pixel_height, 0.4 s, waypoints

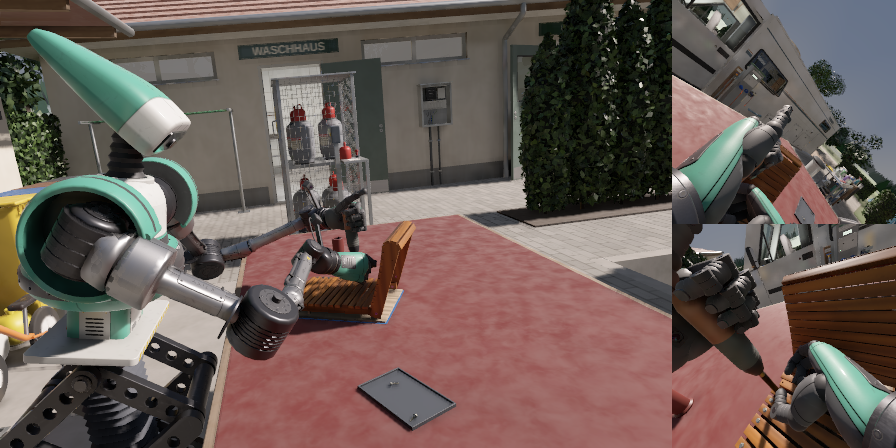R 17 406 1189, 4 57 82, 100 0 -5, 12, tips 18 28 107, 17 66 108, 6 44 74, -10 40 66, -21 40 59. L 22 252 1153, 12 1 -99, -98 18 -12, 0, tips 65 -95 80, 22 -33 65, 5 -38 72, -11 -35 70, -28 -41 73. Base. Camera 481, -2 22 97, 100 9 0

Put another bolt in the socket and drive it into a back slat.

R355269075500500500501t500500500m500500500r500501498l500500500 L353216228498500500501t500499500i500498497m500499495r500500497l500500498 B500500500
